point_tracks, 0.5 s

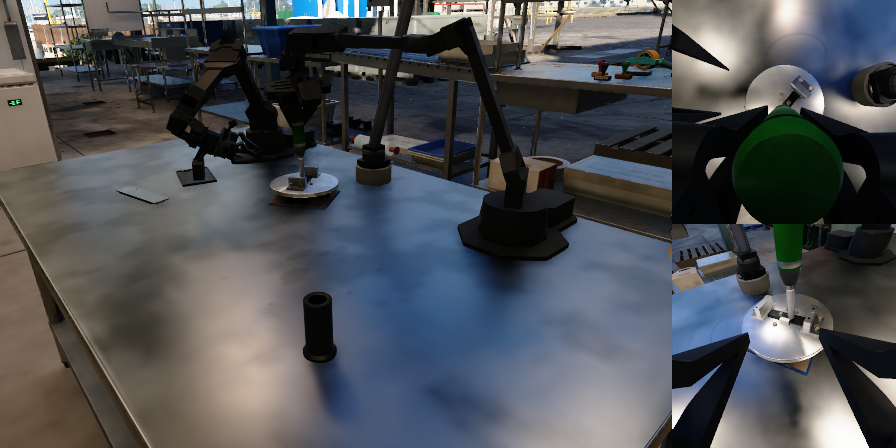R -190 -167 1197, 88 34 32, 17 41 -90, 64. L -94 -244 1173, -6 74 67, 94 -19 29, 29. Camera 438, -3 -92 -40
0: (210.7, 135.8, 1.158)
1: (257.3, 150.6, 1.234)
2: (258.3, 160.2, 1.159)
10: (296.6, 75.0, 1.093)
11: (306.0, 120.7, 1.180)
12: (286.4, 123.3, 1.166)

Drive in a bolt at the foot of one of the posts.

0: (210.8, 135.7, 1.158)
1: (257.3, 150.6, 1.234)
2: (258.3, 160.1, 1.159)
10: (295.7, 71.2, 1.090)
11: (303.7, 117.6, 1.175)
12: (288.0, 119.7, 1.164)
